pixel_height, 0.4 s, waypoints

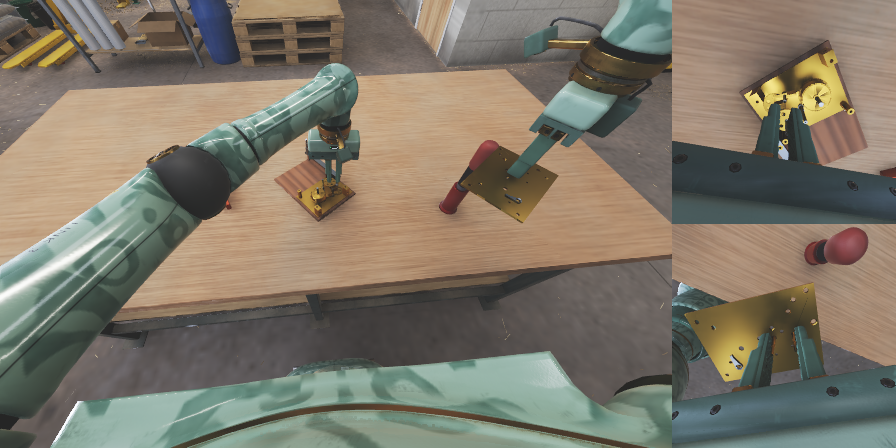R 296 246 270, 0 100 0, 73 0 68, 25. L -6 421 414, -2 100 -3, -100 -2 -1, 10. Base. Camera 508, 0 84 54, 100 0 0

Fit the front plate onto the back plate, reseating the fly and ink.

R523162264500500500475 L332186046501499500500 B500500500
